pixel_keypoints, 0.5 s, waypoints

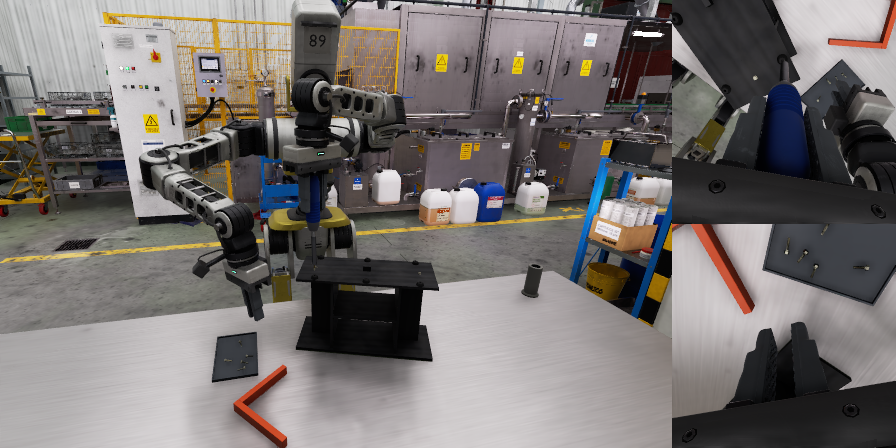R -173 190 764, 14 94 30, -67 -13 73, 14. L -47 -41 728, -2 93 36, -73 23 -65, 30. Base. Camera 570, 1 -94 -34

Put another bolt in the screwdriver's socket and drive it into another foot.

R392601524396680524398665532 L476381501473470514480468488 B500500500
